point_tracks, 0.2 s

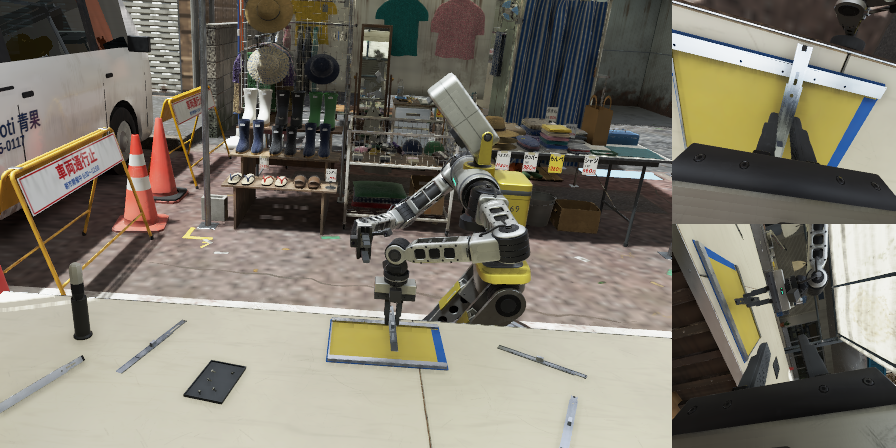R 96 90 1791, 4 34 -94, 4 -94 -34, 40. L 156 268 1598, -5 94 35, 100 6 -3, 18. Base. Camera 1608, 5 -94 -34
0: (362.4, 237.6, 1.904)
1: (365.1, 260.5, 1.801)
2: (366.1, 242.7, 1.781)
10: (394.6, 280.2, 1.557)
11: (397.7, 319.3, 1.598)
12: (384.2, 318.4, 1.599)
base: (0.000, 0.000, 0.000)

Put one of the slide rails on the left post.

0: (362.4, 237.6, 1.904)
1: (365.1, 260.5, 1.802)
2: (366.1, 242.7, 1.781)
10: (394.7, 284.0, 1.560)
11: (396.1, 322.9, 1.601)
12: (385.9, 322.2, 1.602)
